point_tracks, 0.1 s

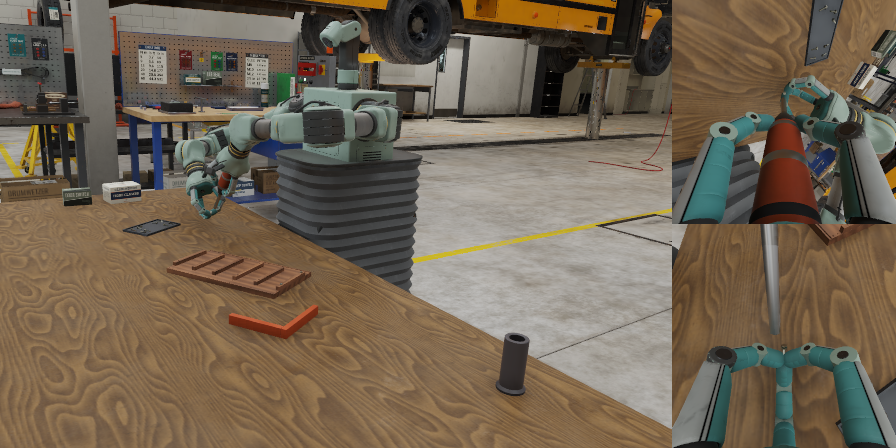R -388 -24 1761, 34 88 -34, -94 34 -8, 0, tips 0 -8 131, 7 4 131, -6 4 131. L -326 -112 1663, -40 57 72, -90 -39 -19, 26, tips 0 22 145, 18 -10 145, -18 -10 145. Base. Camera 502, 4 -96 -27
0: (198.8, 182.0, 1.801)
1: (212.2, 214.1, 1.761)
2: (206.0, 216.3, 1.760)
3: (0.000, -0.008, 0.131)
4: (0.007, 0.004, 0.131)
5: (-0.006, 0.004, 0.131)
10: (234.2, 157.5, 1.577)
11: (215.6, 181.3, 1.658)
12: (230.5, 187.7, 1.667)
13: (0.000, 0.022, 0.145)
14: (0.018, -0.010, 0.145)
15: (-0.018, -0.010, 0.145)
base: (0.000, 0.000, 0.000)

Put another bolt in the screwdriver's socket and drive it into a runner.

0: (198.9, 182.1, 1.801)
1: (212.5, 214.2, 1.762)
2: (206.1, 216.4, 1.760)
3: (0.000, -0.007, 0.131)
4: (0.004, 0.002, 0.130)
5: (-0.005, 0.003, 0.130)
10: (233.2, 159.1, 1.582)
11: (217.1, 183.6, 1.666)
12: (227.3, 188.0, 1.672)
13: (-0.001, -0.005, 0.130)
14: (-0.018, 0.009, 0.115)
15: (0.020, 0.008, 0.113)
